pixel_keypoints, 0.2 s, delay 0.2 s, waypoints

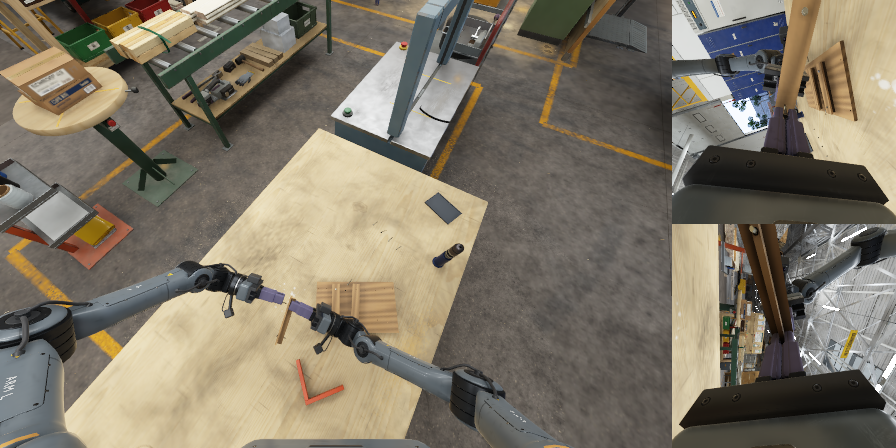R -136 263 722, -89 -46 -8, 7 3 -100, 5. L -179 238 717, 94 33 9, -8 -3 100, 6. Base. Head 0 64. Camera 929, 0 -44 -90

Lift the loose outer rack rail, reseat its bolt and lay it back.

R490643500458619493457621506 L408593500445608493445611506 B500500500 E501500
